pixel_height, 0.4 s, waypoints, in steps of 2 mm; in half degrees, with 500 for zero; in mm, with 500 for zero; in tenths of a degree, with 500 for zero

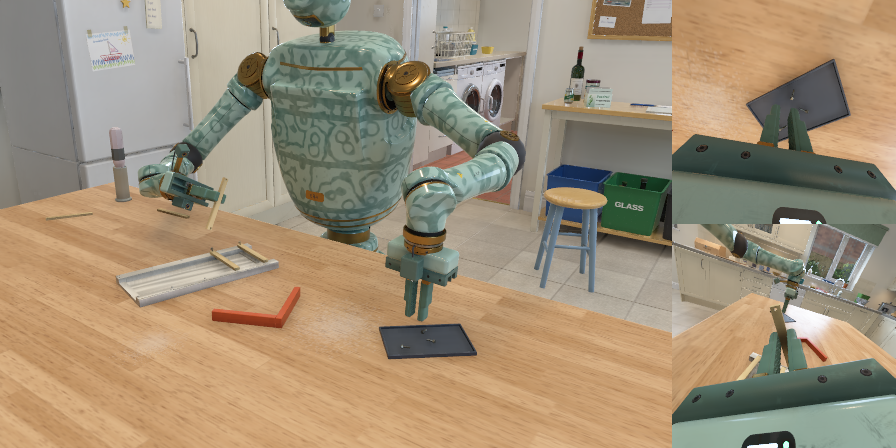R -257 374 1223, 81 0 -59, -51 -50 -70, 11. L 141 475 897, -3 100 4, 81 5 -58, 13. Base. Camera 1286, 0 33 94, 100 -1 0

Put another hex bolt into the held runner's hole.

R216196456500500500489 L418318399496503497500
